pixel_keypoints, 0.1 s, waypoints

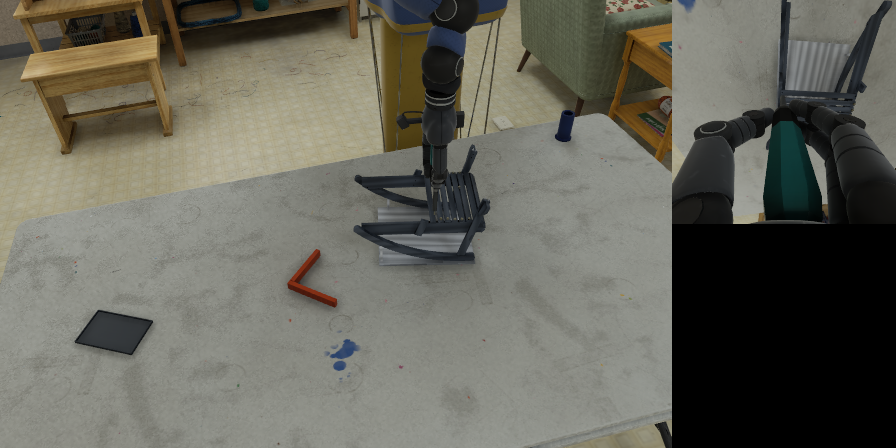R 218 -109 1265, 7 73 68, 3 -68 73, 17, tips 0 -23 176, 15 15 177, -15 19 177. Base. Camera 1038, -7 -75 -66

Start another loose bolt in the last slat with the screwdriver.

R601356501599430505598420497t500521491i500484493m500483493 B500500500
